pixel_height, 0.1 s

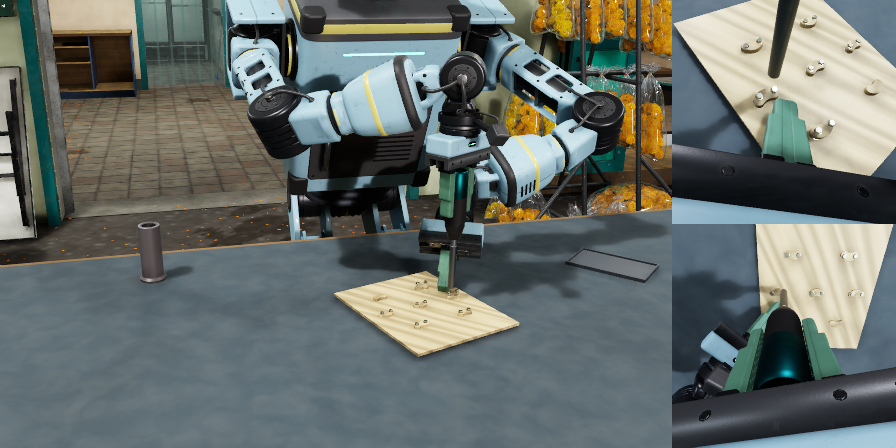R 193 339 1077, 0 100 1, -72 0 -70, 35. L 188 491 1113, -22 58 -79, -96 0 27, 0. Base. Camera 513, 0 32 95, 100 0 0

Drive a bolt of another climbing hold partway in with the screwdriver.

R453206171500500500490 L443285016502500500500 B500500500
